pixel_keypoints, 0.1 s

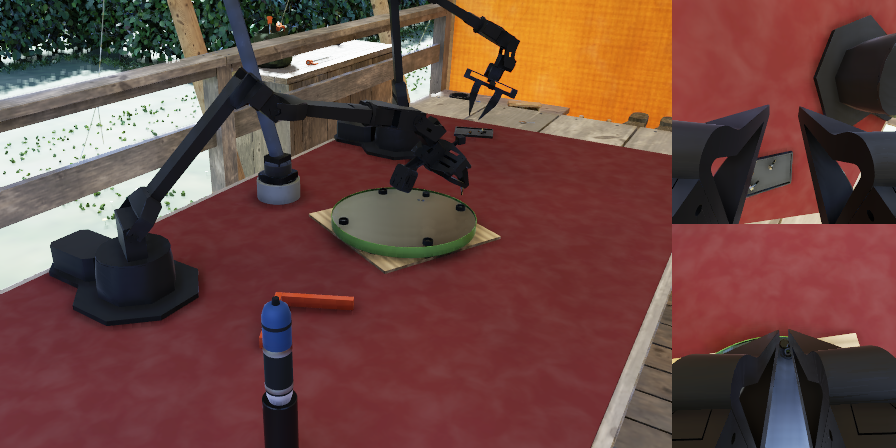R 265 -85 1354, 58 58 58, 43 39 -81, 8. L 387 -305 1785, -39 87 30, -90 -42 7, 27. Camera 589, 0 -90 -43

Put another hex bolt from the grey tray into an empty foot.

R596384500621436498627441502 L657272509634329513646337511
